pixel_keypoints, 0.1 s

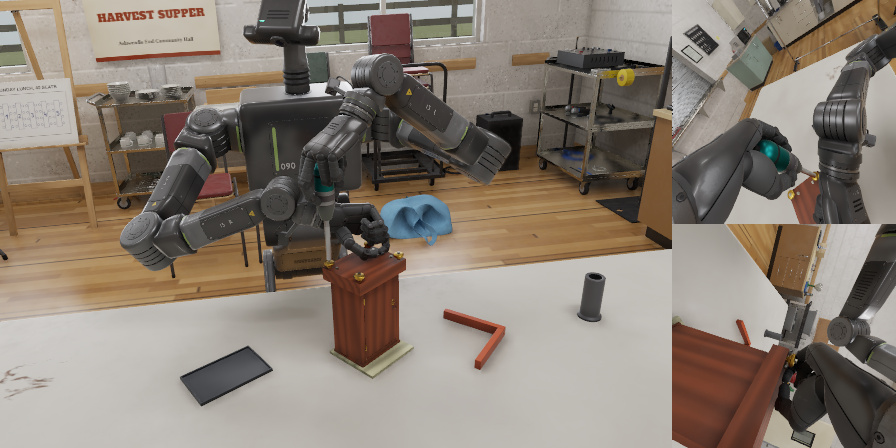R 88 61 997, 62 68 -40, 73 -30 61, 0, tips 17 39 105, 19 56 107, 6 43 68, -10 41 60, -21 40 54. L -19 -52 925, 1 93 37, 79 -24 57, 26, tips 16 -28 124, 24 -68 125, 6 -70 125, -10 -42 56, -22 -42 51. Base. Camera 654, -5 -92 -40

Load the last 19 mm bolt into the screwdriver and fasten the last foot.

R506486502540553502548548503t501500500i500499499m500500500r500500500l500500500 L487355501495454496482460505t502473490i498514496m499514495r500499500l500500500 B500500500
